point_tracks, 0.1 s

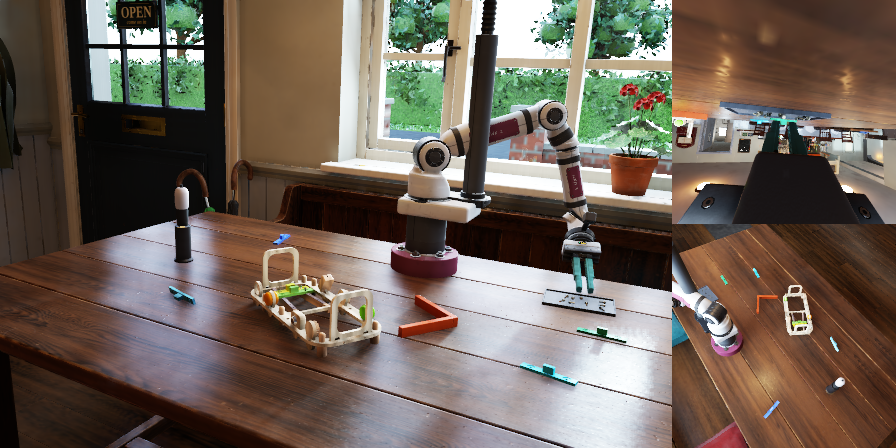R 561 142 1323, -24 63 -74, 97 9 -24, 12. Camera 471, 3 -97 -24
0: (580.1, 250.5, 1.411)
1: (576.2, 285.1, 1.327)
2: (591.3, 286.8, 1.319)

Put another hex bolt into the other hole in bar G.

0: (580.4, 251.5, 1.405)
1: (576.5, 286.4, 1.320)
2: (591.8, 288.0, 1.313)
